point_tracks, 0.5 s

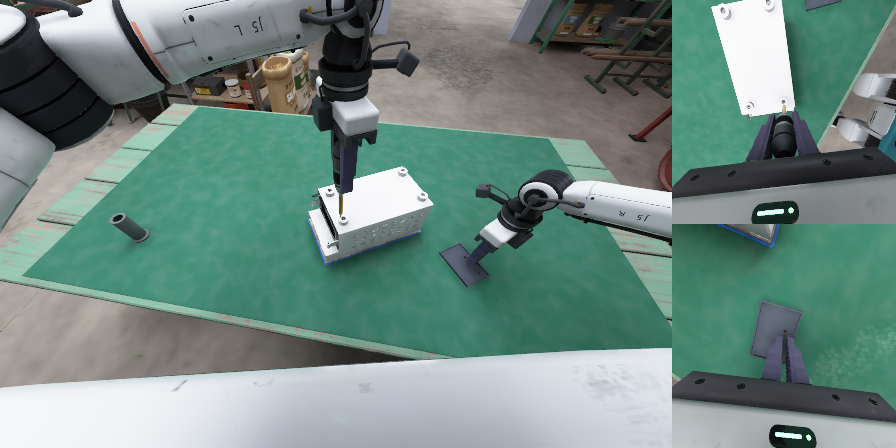R 382 93 616, 0 60 80, 84 -43 32, 8. L 13 -87 446, 1 59 81, 35 76 -55, 30. Base. Camera 585, 0 -58 -81
0: (499.5, 232.1, 0.520)
1: (470.6, 259.2, 0.612)
2: (477.2, 254.3, 0.621)
10: (343.2, 121.7, 0.349)
11: (346.4, 187.5, 0.432)
12: (337.3, 171.3, 0.460)
base: (0.000, 0.000, 0.000)

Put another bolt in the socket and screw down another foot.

0: (496.0, 235.0, 0.530)
1: (468.0, 261.3, 0.622)
2: (474.7, 256.3, 0.631)
10: (343.2, 121.3, 0.348)
11: (343.6, 182.2, 0.440)
12: (339.9, 175.7, 0.451)
